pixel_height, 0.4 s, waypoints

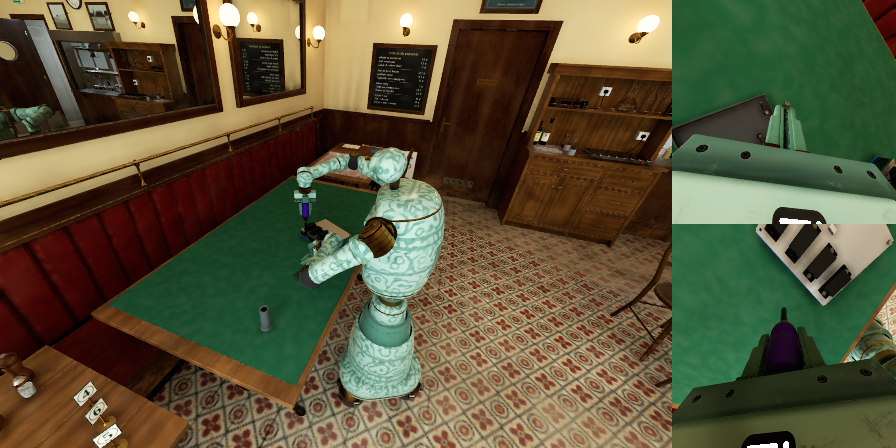R -133 738 1332, 1 100 0, 99 -1 14, 37. L -128 917 1131, -72 69 7, -19 -30 94, 4. Base. Camera 996, 2 52 86, 100 -4 0

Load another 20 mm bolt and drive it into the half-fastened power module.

R295219254500500501490 L297255079481517546496 B500500500
